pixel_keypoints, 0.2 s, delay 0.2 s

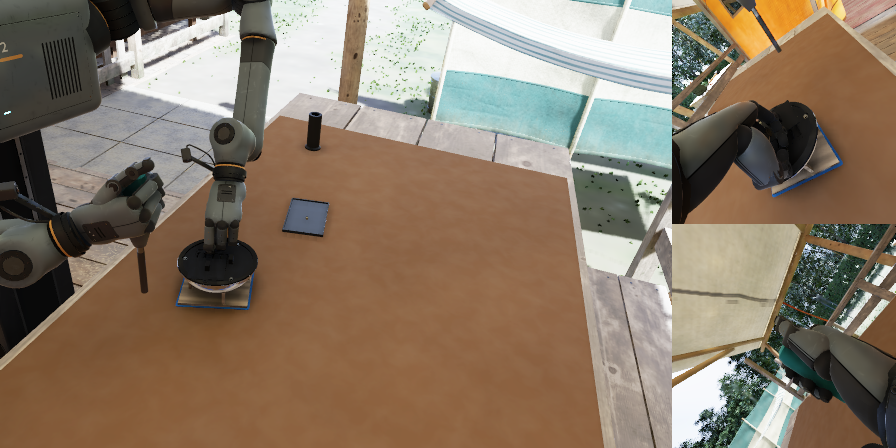R -258 -79 791, 47 -69 55, 86 21 -47, 0, tips 69 94 78, 24 36 85, 6 25 70, -12 22 62. L -237 50 1073, -14 86 49, -11 -50 86, 0, tips 16 -35 108, 25 -54 108, 6 -44 66, -13 -42 59. Base. Camera 1478, 10 -83 -55

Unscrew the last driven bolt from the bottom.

R266503499319416500329419500t497501501i500499494m500501495r500502495 L382456500380531502380541497t501503500i500494500m500500506r500502507 B500500500
